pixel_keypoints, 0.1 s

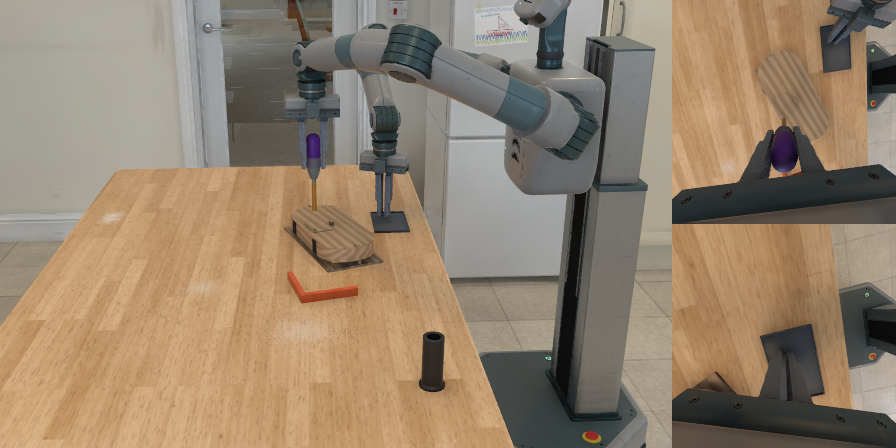R 133 -36 2233, 1 94 34, 94 11 -33, 9. L -55 -148 1948, 1 93 37, 100 -2 3, 34. Base. Camera 1562, -1 -93 -36

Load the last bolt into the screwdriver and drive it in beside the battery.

R547419500539480501552481500 L476336500486408500468408500 B500500500
